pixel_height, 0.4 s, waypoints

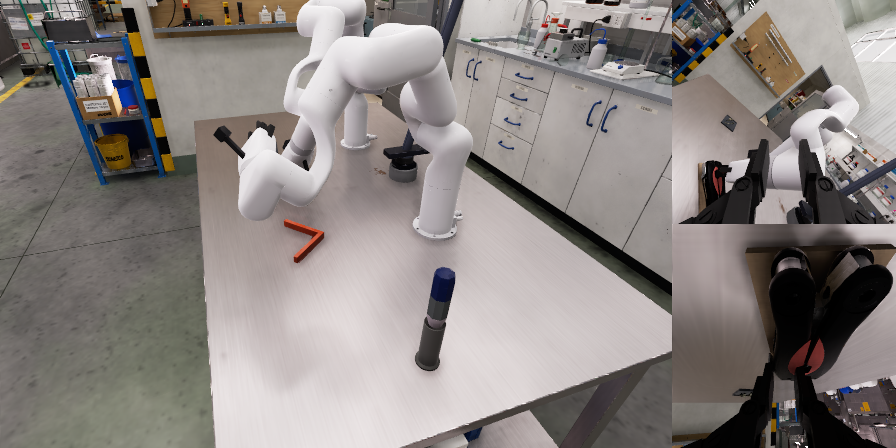R -162 593 1175, -37 84 40, -76 -3 -65, 21. L -196 359 932, -13 -20 97, 64 -76 -7, 30. Camera 645, 0 56 83, 100 0 0

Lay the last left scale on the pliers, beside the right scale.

R287173052500501500515 L257134285499500500500
